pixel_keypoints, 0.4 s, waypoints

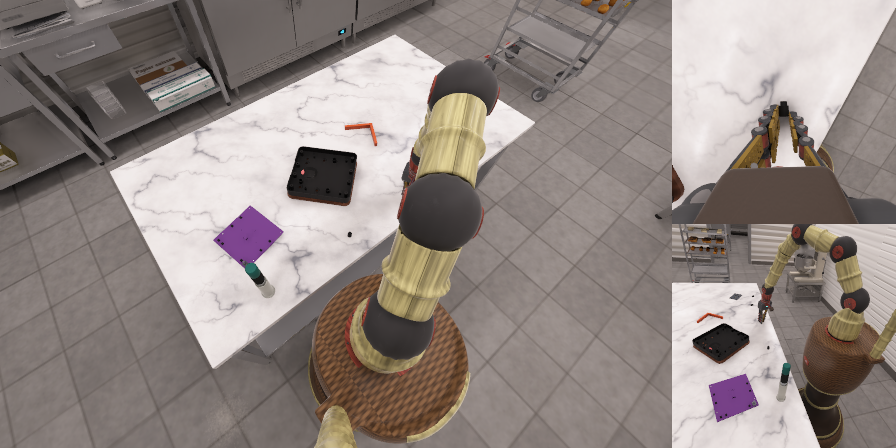R 296 -125 1163, 7 34 94, 90 38 -20, 15. Base. Camera 983, 0 -48 -88

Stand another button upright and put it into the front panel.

R577421487567447482573451483 B500500500
